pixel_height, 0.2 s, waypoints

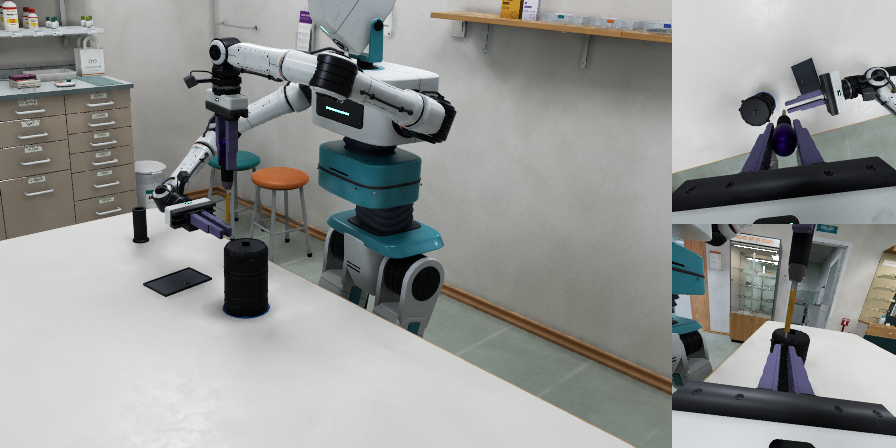R -256 647 1658, 70 8 -71, -71 0 -71, 13. L -242 463 1643, -1 100 0, -57 0 82, 35. Base. Camera 805, 1 35 94, 100 -4 0

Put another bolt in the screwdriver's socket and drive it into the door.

R222231158500500500500 L233161350500500500465 B500500500
